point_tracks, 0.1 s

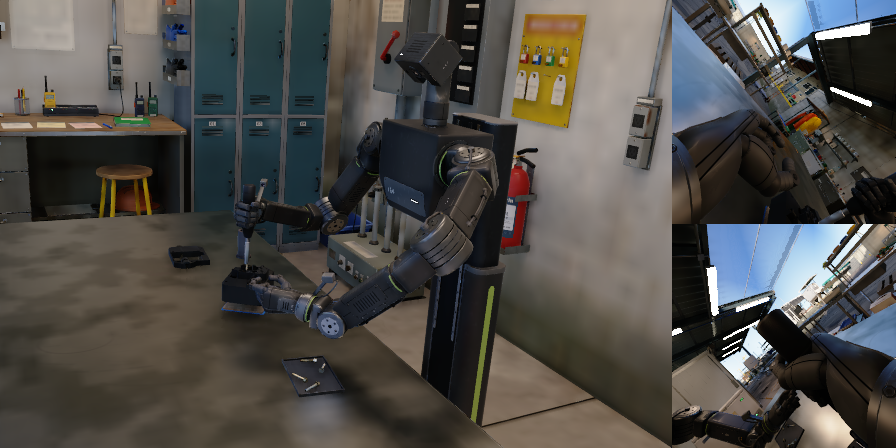R -188 -27 1626, 65 19 -74, -74 -3 -67, 0, tips 31 54 85, 16 29 61, 5 28 61, -7 24 58, -18 23 57. L -164 121 1479, -48 -46 75, 87 -10 49, 8, tips 14 -24 90, 15 -55 92, 5 -36 62, -8 -34 55, -18 -33 50. Base. Camera 699, 6 -96 -28
0: (233.8, 203.9, 1.714)
1: (262.9, 212.3, 1.632)
2: (256.3, 211.9, 1.619)
3: (0.031, 0.054, 0.085)
4: (0.016, 0.029, 0.061)
5: (0.005, 0.028, 0.061)
6: (-0.007, 0.024, 0.058)
7: (-0.018, 0.023, 0.057)
10: (284.7, 305.6, 1.389)
11: (268.3, 275.4, 1.486)
12: (256.7, 277.2, 1.473)
13: (0.014, -0.024, 0.090)
14: (0.015, -0.055, 0.092)
15: (0.005, -0.036, 0.062)
16: (-0.008, -0.034, 0.055)
17: (-0.018, -0.033, 0.050)
base: (0.000, 0.000, 0.000)

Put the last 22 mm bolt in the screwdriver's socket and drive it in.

0: (233.7, 204.8, 1.714)
1: (262.8, 213.5, 1.633)
2: (256.2, 213.2, 1.620)
3: (0.028, 0.063, 0.080)
4: (0.018, 0.038, 0.043)
5: (0.004, 0.039, 0.047)
6: (-0.008, 0.037, 0.043)
7: (-0.019, 0.034, 0.037)
10: (284.7, 305.7, 1.389)
11: (268.3, 275.4, 1.486)
12: (256.8, 277.2, 1.472)
15: (0.005, -0.036, 0.061)
17: (-0.017, -0.033, 0.050)
